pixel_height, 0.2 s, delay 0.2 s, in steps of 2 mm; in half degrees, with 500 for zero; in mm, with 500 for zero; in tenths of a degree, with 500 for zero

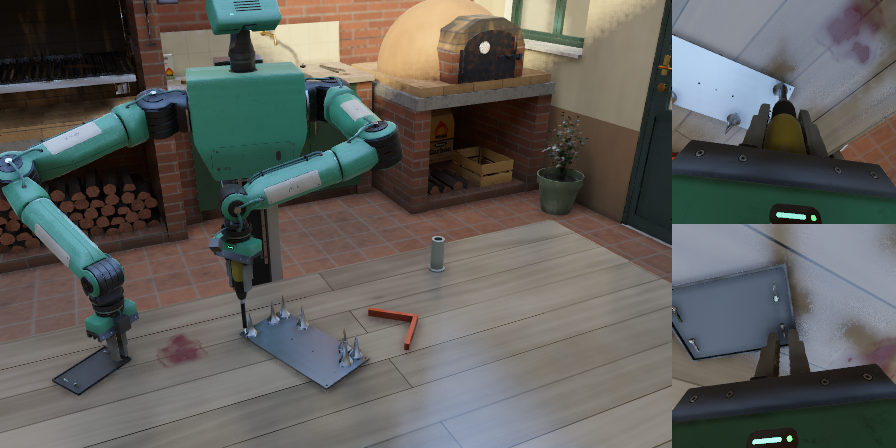R -533 853 1144, 0 100 1, 53 -1 85, 12. L -244 713 1222, -2 100 -3, -86 0 51, 34. Base. Camera 1637, -1 42 91, 100 2 0

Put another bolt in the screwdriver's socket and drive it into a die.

R118349393500500500488 L241283461500500500466 B500500500
